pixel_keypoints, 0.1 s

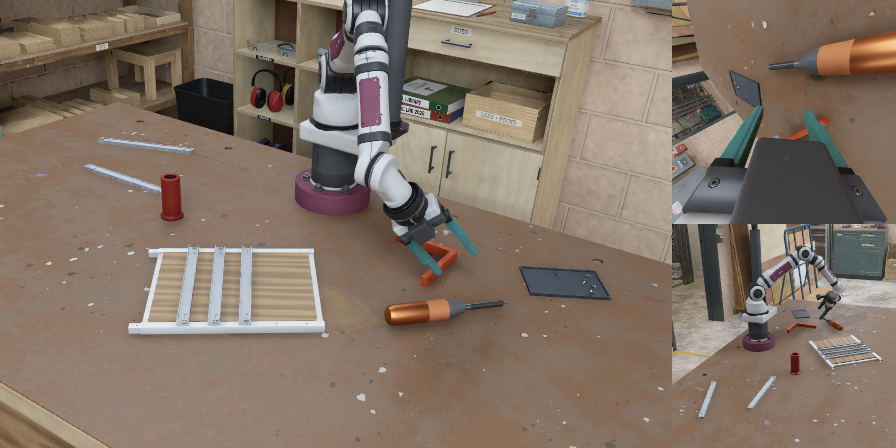R 203 60 1236, 58 59 56, -81 48 34, 60. Camera 690, 6 -89 -46

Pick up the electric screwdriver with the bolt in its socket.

R570499491630545483592564498
